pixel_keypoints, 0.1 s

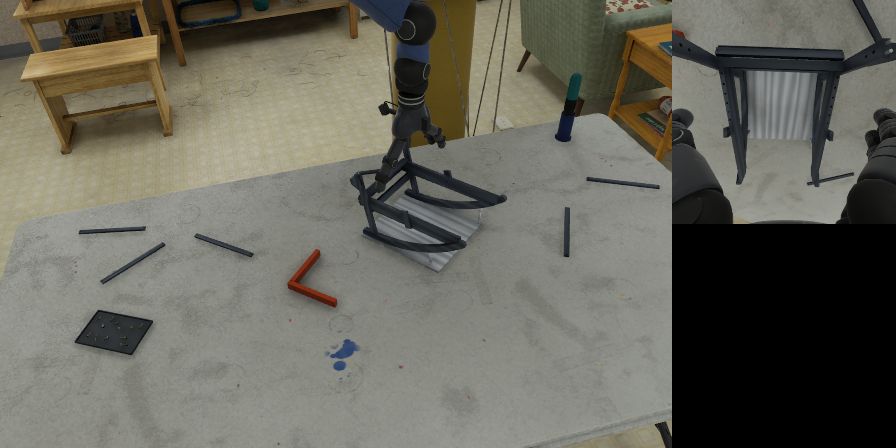R 182 -140 1433, 7 75 66, 65 -53 54, 152, tips 0 -119 156, 15 118 160, -15 118 160. Base. Camera 1038, -7 -75 -66

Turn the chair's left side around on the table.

R574354501t500500500i500500500m500500500 B500500500
